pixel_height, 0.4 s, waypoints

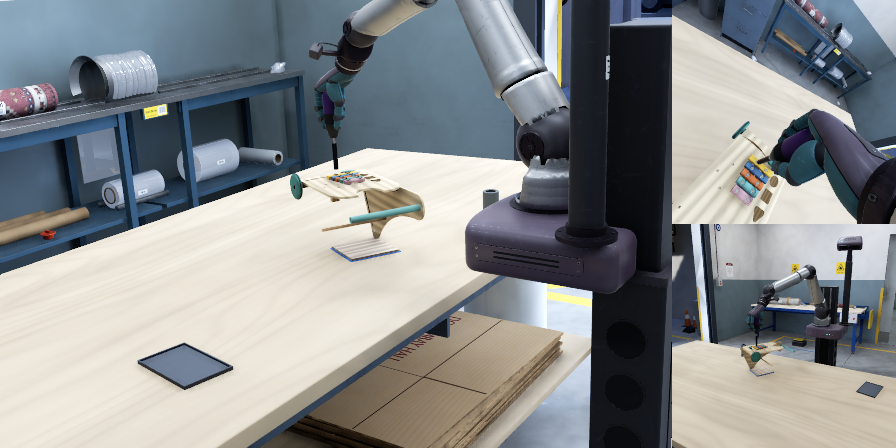R -32 325 1905, -1 100 -1, -57 1 82, 26, tips 14 25 124, 19 66 125, 4 66 125, -13 59 122, -28 61 109. Base. Camera 622, -2 28 96, 100 6 0

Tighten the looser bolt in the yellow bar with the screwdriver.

R329125291500500500485t503536485i500479492m501488496r500500500l500500500 B500500500
